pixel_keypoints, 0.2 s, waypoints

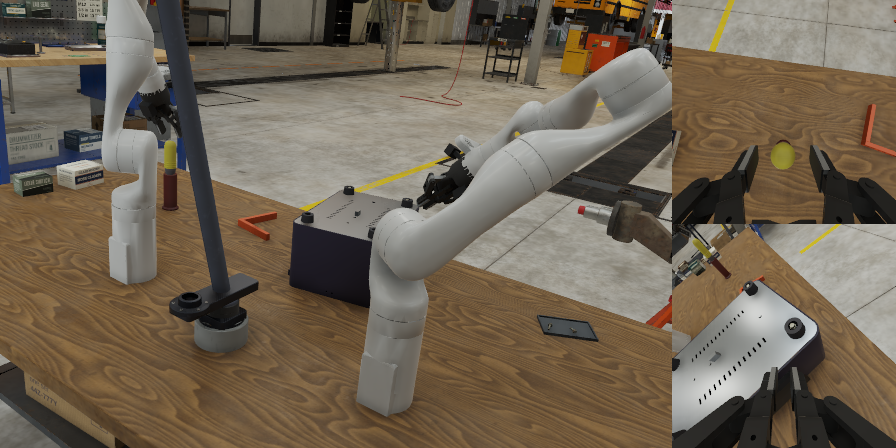R 219 -57 1433, -63 46 63, 77 27 58, 14. L -469 -269 1703, 14 67 73, 90 23 -38, 57. Camera 627, 10 -93 -35

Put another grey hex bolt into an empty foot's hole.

R643435488602477488612485486 L319304500
